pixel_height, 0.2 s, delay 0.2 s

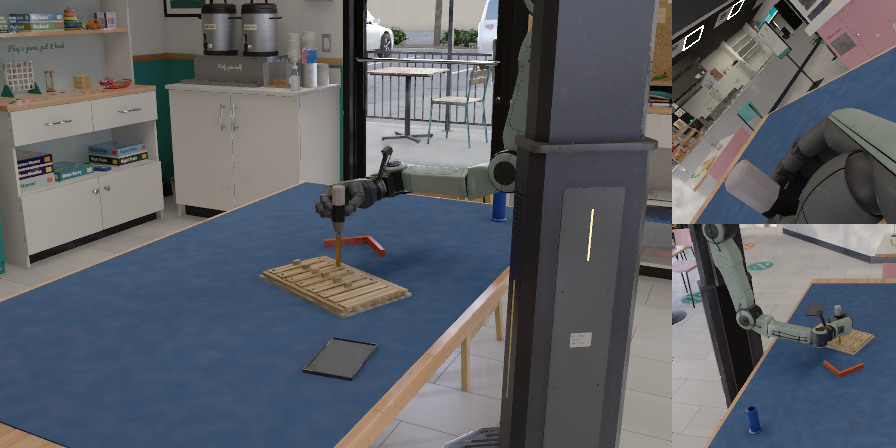R 4 473 1747, -13 17 -98, -99 9 15, 22, tips 16 36 148, 30 76 150, 9 78 150, -14 52 67. Base. Camera 637, 0 28 96, 100 1 0

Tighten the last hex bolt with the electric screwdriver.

R338210160500500500485t508540483i498480493m498481492r500500500 B500500500
